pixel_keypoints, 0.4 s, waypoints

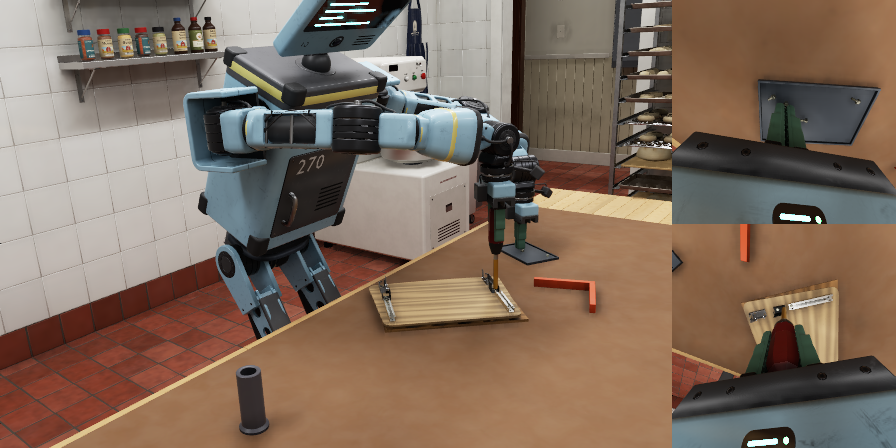R 349 19 1386, 7 95 29, 5 29 -96, 30. L 500 54 1729, 6 96 28, 17 27 -95, 2. Base. Camera 1352, -6 -96 -29

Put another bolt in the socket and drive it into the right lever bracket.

R658435501657512491659516511 L683465500682529502681527498 B500500500
